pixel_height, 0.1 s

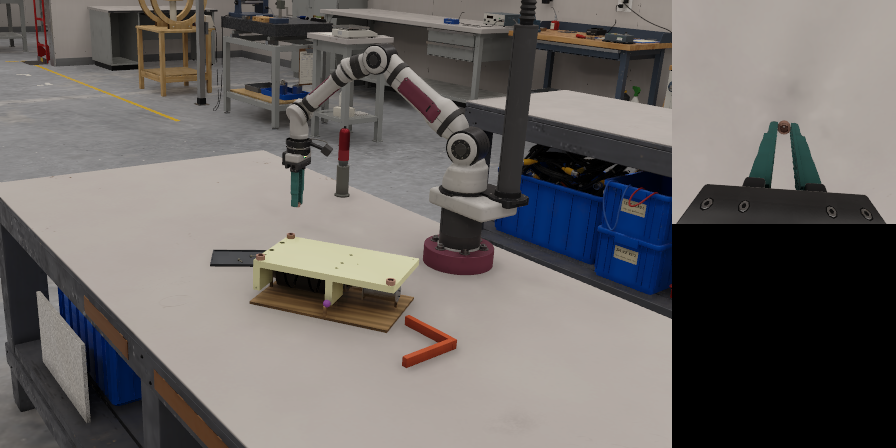R -84 634 2049, -1 100 1, -40 0 -92, 18. Camera 699, 1 32 95, 100 -4 0

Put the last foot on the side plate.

R305201079499485499482
